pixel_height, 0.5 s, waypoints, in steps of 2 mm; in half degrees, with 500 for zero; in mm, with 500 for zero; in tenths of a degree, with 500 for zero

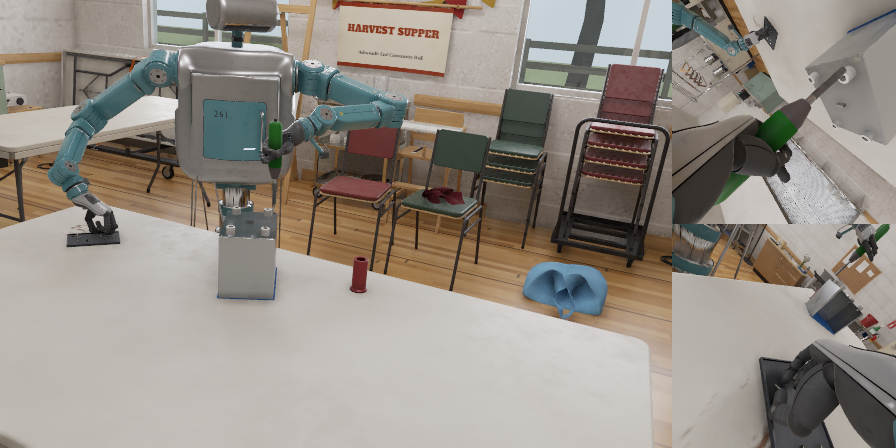R -669 696 1738, 6 100 -2, 94 -7 -34, 3, tips 17 34 106, 18 60 108, 7 43 74. L -135 362 1522, -7 19 -98, 97 -20 -11, 0, tips 18 -62 117, 22 -67 124, 5 -38 120. Base. Camera 1459, 2 33 94, 100 -7 0

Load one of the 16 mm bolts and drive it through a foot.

R102236380500500500499t500500501i500499500m500500500 L273156549501500500500t504485490i498517494m501505497
